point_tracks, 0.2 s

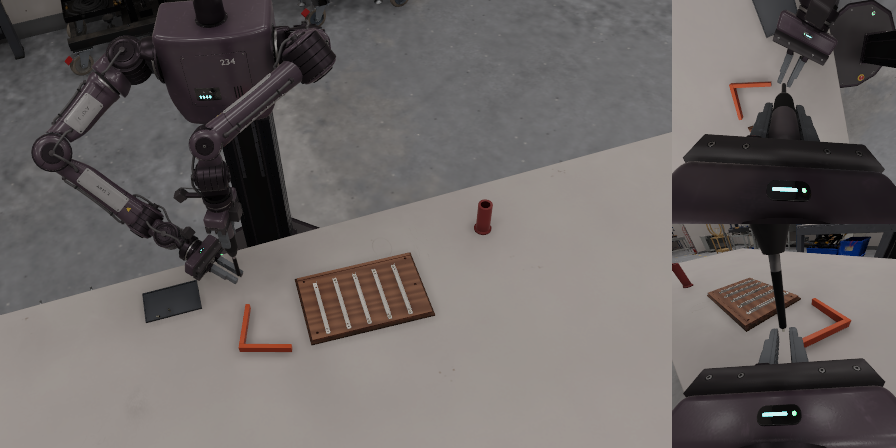R -257 133 1895, 86 49 -14, -48 68 -56, 14. L -259 32 1774, 6 66 75, 18 -74 65, 31. Base. Camera 2324, -7 -66 -75
0: (195.9, 251.6, 1.911)
1: (238.5, 269.9, 1.904)
2: (231.2, 279.5, 1.885)
10: (218.4, 202.1, 1.684)
11: (230.3, 228.3, 1.790)
12: (224.4, 244.4, 1.757)
base: (0.000, 0.000, 0.000)

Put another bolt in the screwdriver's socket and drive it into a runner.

0: (195.9, 251.5, 1.911)
1: (238.5, 269.9, 1.904)
2: (231.2, 279.5, 1.885)
10: (218.3, 201.8, 1.684)
11: (228.4, 232.9, 1.780)
12: (226.1, 239.1, 1.767)
